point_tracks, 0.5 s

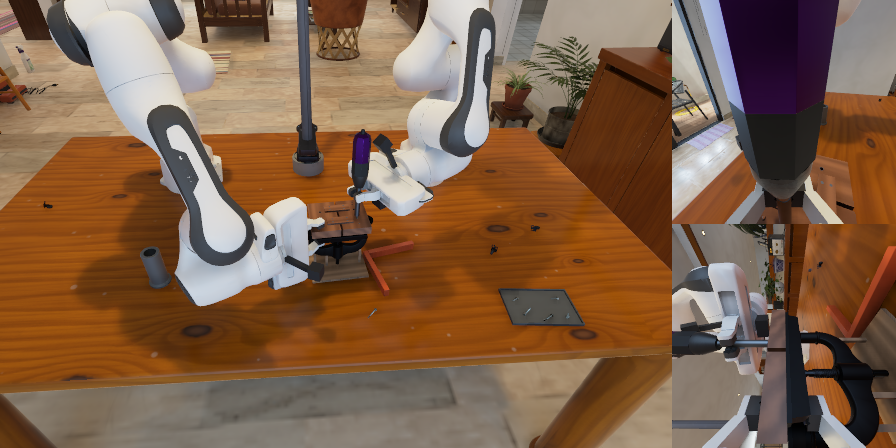R -37 19 827, 82 -35 46, -1 79 62, 34. L 43 -62 810, -87 37 -33, -49 -51 71, 11. Camera 669, 1 -78 -63
0: (266.1, 254.1, 0.772)
1: (317.2, 221.9, 0.810)
2: (317.6, 241.7, 0.844)
10: (403.4, 173.7, 0.850)
11: (352.2, 189.5, 0.821)
12: (360.0, 196.3, 0.799)

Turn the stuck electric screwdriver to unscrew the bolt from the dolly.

0: (266.1, 254.7, 0.774)
1: (317.3, 228.9, 0.822)
2: (317.4, 236.2, 0.835)
10: (401.8, 172.6, 0.854)
11: (352.6, 190.2, 0.820)
12: (357.9, 194.5, 0.806)
